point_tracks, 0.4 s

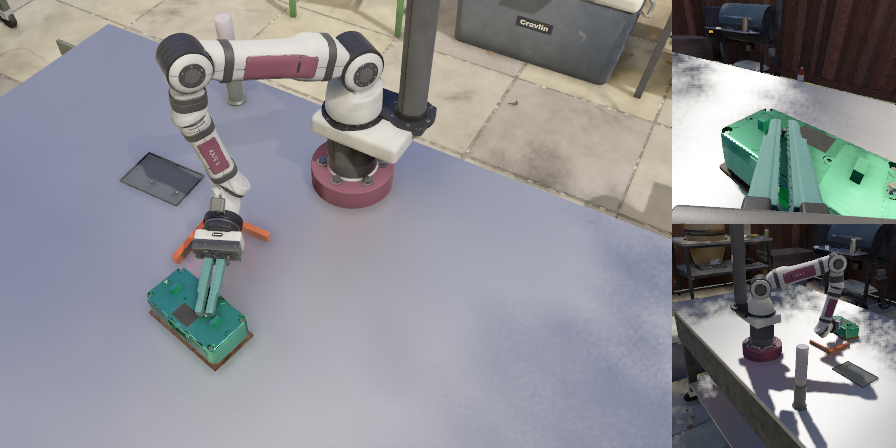R -214 138 1015, -8 85 -51, -100 -6 6, 6. Camera 936, -1 -64 -77
0: (217.8, 243.2, 1.077)
1: (212.5, 307.4, 1.015)
2: (196.9, 306.3, 1.016)

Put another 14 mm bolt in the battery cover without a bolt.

0: (217.8, 243.2, 1.077)
1: (217.0, 307.7, 1.014)
2: (192.4, 306.0, 1.017)
